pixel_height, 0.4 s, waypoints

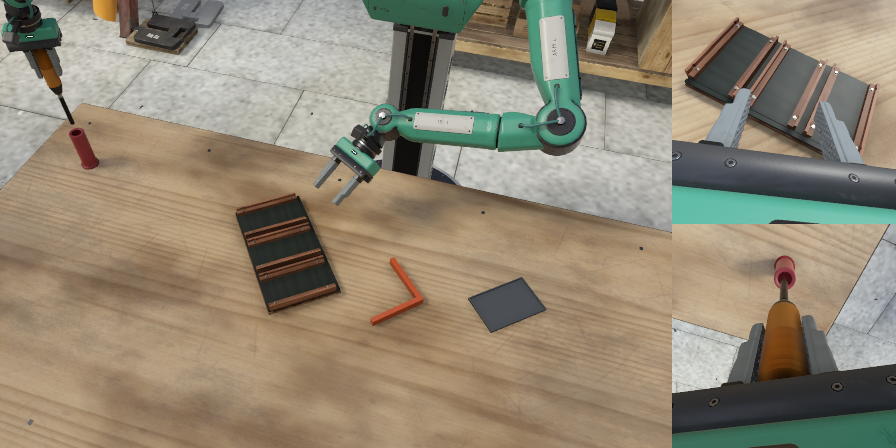R -679 815 1143, 0 100 0, -97 0 -22, 33. L -14 973 902, -65 53 -54, -64 0 77, 60. Base. Camera 1122, 0 77 64, 100 0 0

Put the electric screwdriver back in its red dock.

R050075292500500500490 L327190149
